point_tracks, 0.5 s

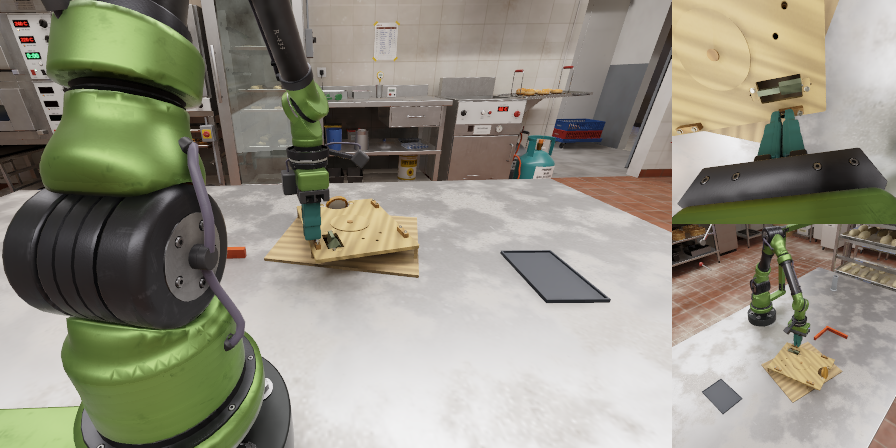R -44 13 570, 1 91 42, 24 41 -88, 6. Camera 314, -1 -90 -43
0: (307.8, 165.7, 0.520)
1: (309.8, 227.1, 0.582)
2: (312.3, 233.2, 0.559)

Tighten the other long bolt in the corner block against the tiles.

0: (308.6, 165.1, 0.523)
1: (315.8, 226.4, 0.584)
2: (307.9, 232.0, 0.564)
